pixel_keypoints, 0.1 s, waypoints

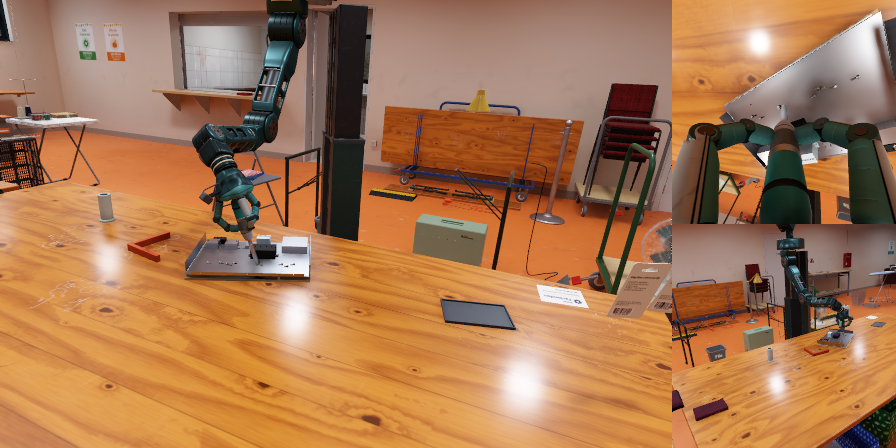R -228 15 1063, 23 91 33, -52 -18 84, 24, tips 0 -20 136, 19 11 136, -16 9 136. Base. Camera 494, 5 -94 -34

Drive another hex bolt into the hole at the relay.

R398440499414509505410505493t500515490i484483484m510484489 B500500500
